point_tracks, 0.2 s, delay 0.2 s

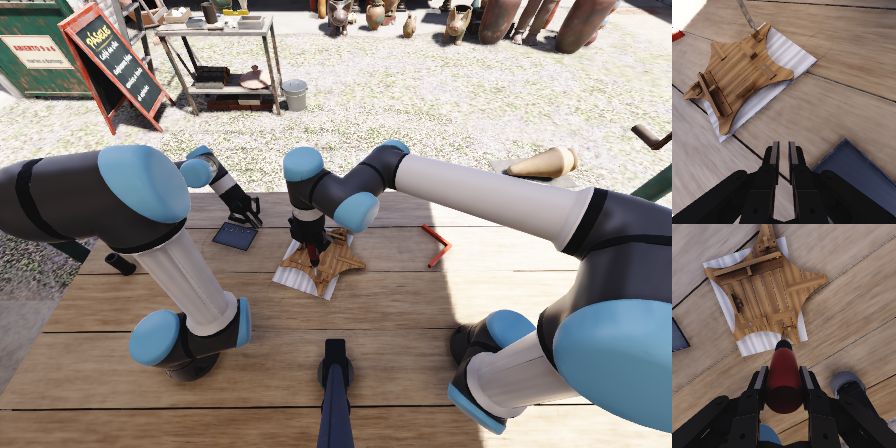R -63 55 711, 0 60 80, 82 46 -34, 34. L -290 -8 941, 50 75 44, -80 59 -8, 10. Camera 855, 0 -59 -81
0: (308.4, 215.8, 0.615)
1: (304.0, 238.4, 0.720)
2: (319.8, 248.0, 0.701)
10: (232.1, 194.5, 0.888)
11: (251.1, 223.3, 0.939)
12: (258.0, 218.4, 0.942)

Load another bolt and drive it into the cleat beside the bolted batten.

0: (308.3, 215.3, 0.614)
1: (308.8, 241.0, 0.713)
2: (314.7, 244.5, 0.706)
10: (223.9, 193.9, 0.877)
11: (238.8, 221.4, 0.952)
12: (246.3, 218.1, 0.952)
